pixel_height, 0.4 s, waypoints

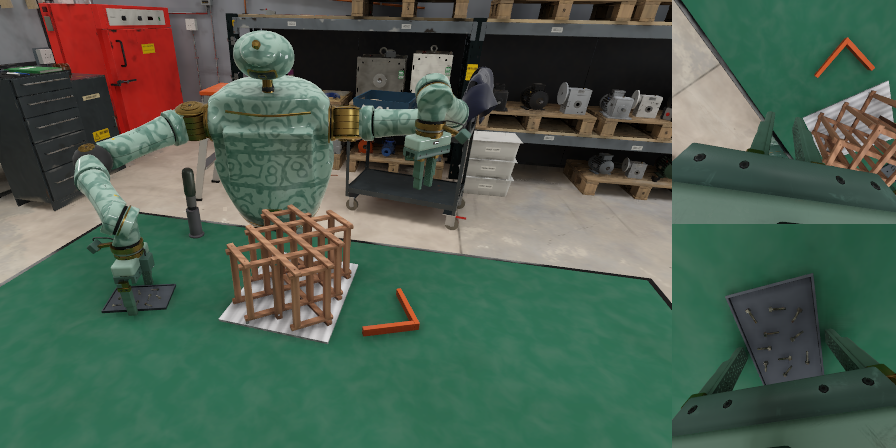R -476 615 771, 0 100 0, -11 0 99, 109. L 222 354 898, 0 100 0, -82 0 -57, 26. Base. Camera 628, 1 47 88, 100 -2 0

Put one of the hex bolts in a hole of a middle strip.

R140294012500500500501 L422182274
